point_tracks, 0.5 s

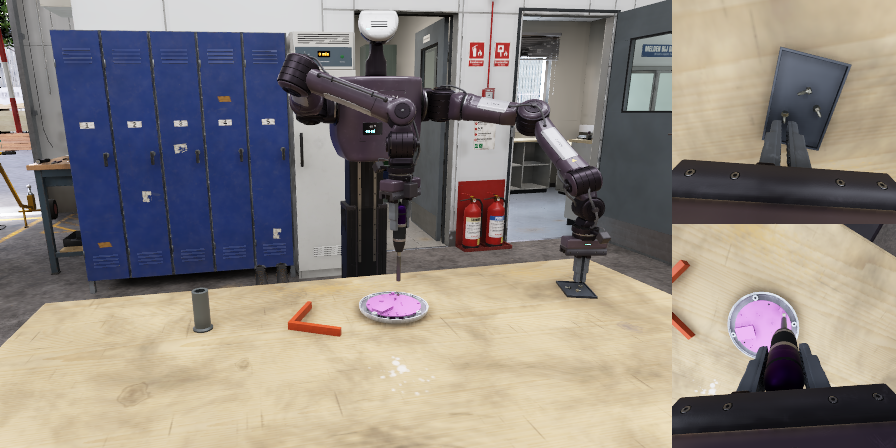R 168 1 1218, 2 97 24, 75 -17 64, 34. L 706 155 1342, 2 97 24, -100 1 4, 6. Base. Camera 1273, -2 -97 -24
0: (399.5, 177.9, 1.189)
1: (391.8, 225.1, 1.200)
2: (405.5, 221.6, 1.235)
10: (583.3, 236.5, 1.313)
11: (574.1, 276.4, 1.343)
12: (583.2, 276.4, 1.342)
base: (0.000, 0.000, 0.000)

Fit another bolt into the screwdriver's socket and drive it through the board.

0: (399.5, 177.6, 1.189)
1: (396.2, 223.6, 1.211)
2: (401.2, 222.3, 1.224)
10: (582.6, 241.8, 1.317)
11: (572.9, 281.5, 1.346)
12: (582.8, 281.5, 1.345)
